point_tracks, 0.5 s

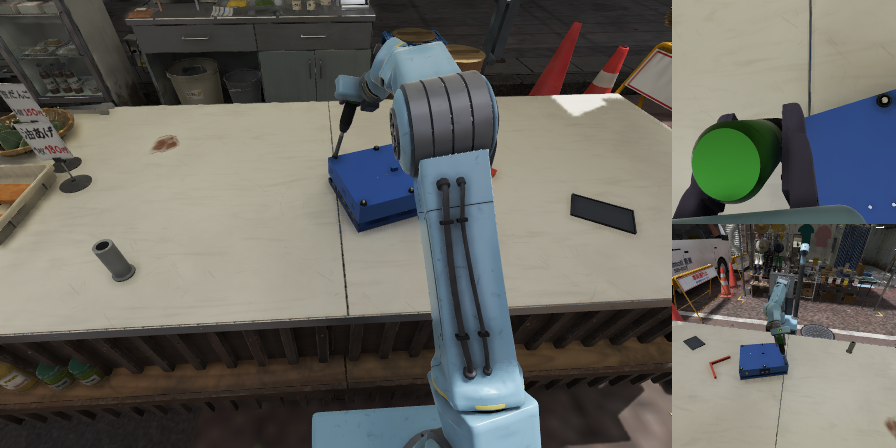R 51 -302 796, -34 -2 94, 94 0 34, 30. Base. Camera 607, 0 -70 -72
0: (377.9, 81.7, 0.683)
1: (346.0, 99.4, 0.787)
2: (364.8, 102.1, 0.804)
base: (0.000, 0.000, 0.000)

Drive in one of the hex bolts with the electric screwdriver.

0: (377.4, 82.1, 0.683)
1: (351.7, 100.9, 0.793)
2: (359.1, 101.9, 0.800)
